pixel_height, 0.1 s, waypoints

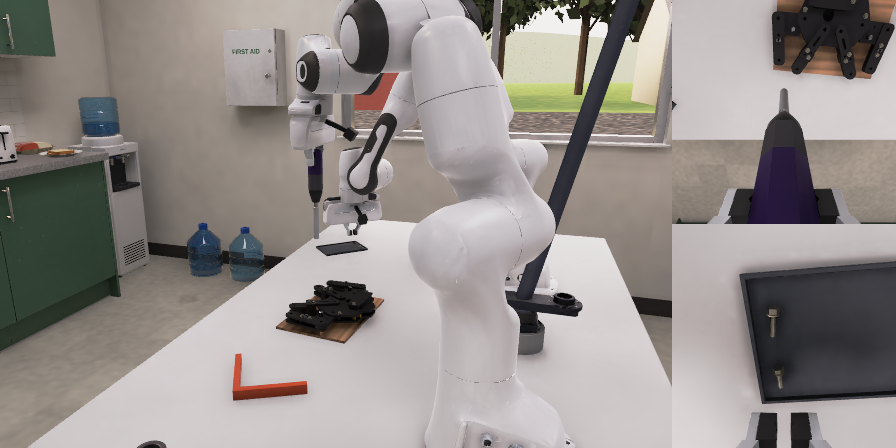R 52 499 1721, 0 100 0, -95 0 -33, 8. L -54 188 1288, -2 100 1, -34 0 -94, 34. Camera 545, 0 26 96, 100 1 0

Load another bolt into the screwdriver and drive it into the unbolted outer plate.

R352231046500500500504 L314158359499500499490
